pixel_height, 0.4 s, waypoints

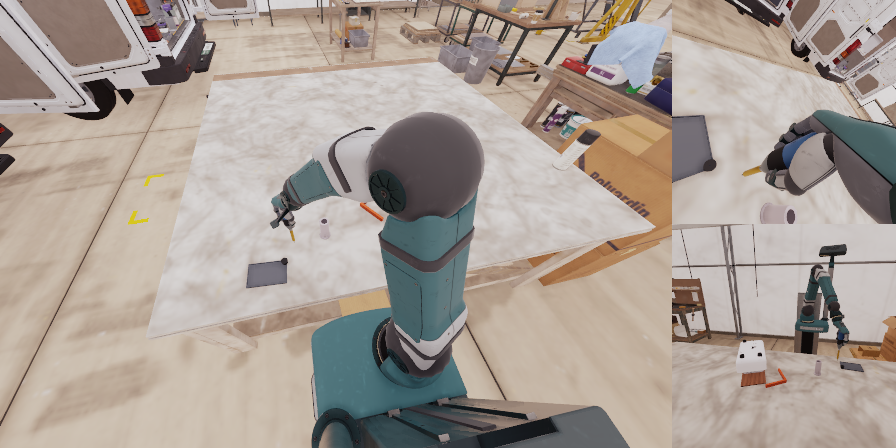R -159 586 449, 6 100 -1, -66 5 75, 28, tips 15 23 124, 24 66 125, 6 67 125. Base. Camera 800, 0 80 59, 100 0 0

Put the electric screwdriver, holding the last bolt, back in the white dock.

R321193250500531499485t504529491i498485495m500487494 B500500500
